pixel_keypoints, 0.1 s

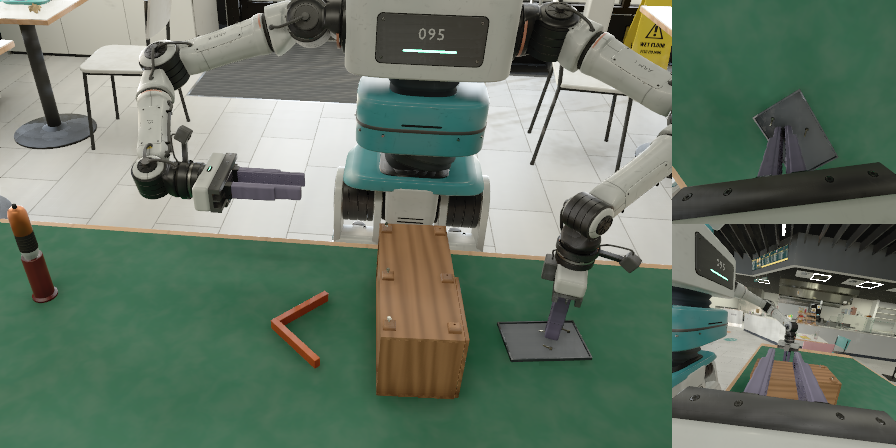R -69 -66 1050, 100 6 -7, -10 57 -82, 34. L 404 197 1123, -1 82 57, -35 53 -77, 6. Base. Camera 813, 1 -82 -57

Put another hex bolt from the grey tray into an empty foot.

R393436500462430500457454500 L731577495715656497716646493 B500500500
